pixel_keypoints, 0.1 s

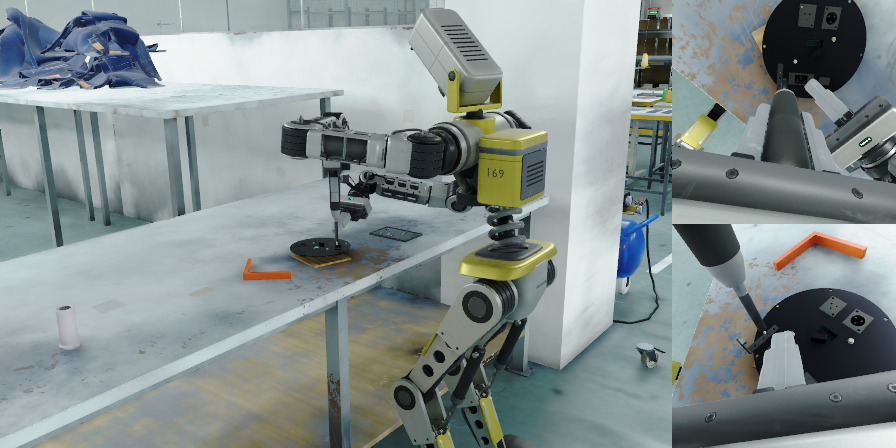R 3 16 2034, -47 71 -53, -82 -14 55, 0. L 0 -81 1954, 4 96 28, 14 -28 95, 30. Base. Camera 649, -3 -96 -27

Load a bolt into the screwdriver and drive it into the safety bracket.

R508471488495516488489515487 L497400499499460496497465501 B500500500
